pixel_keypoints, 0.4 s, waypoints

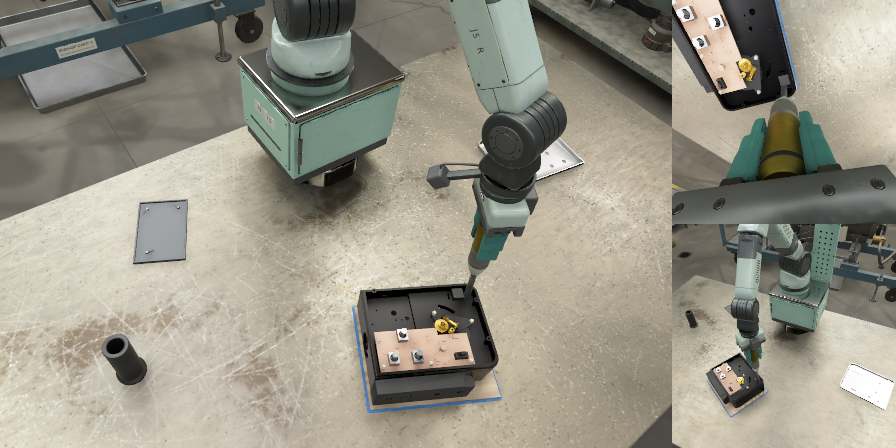R 226 27 763, 3 62 78, -3 -78 63, 33. Camera 829, 8 -60 -80

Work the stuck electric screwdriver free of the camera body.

R666447495649532513646517485
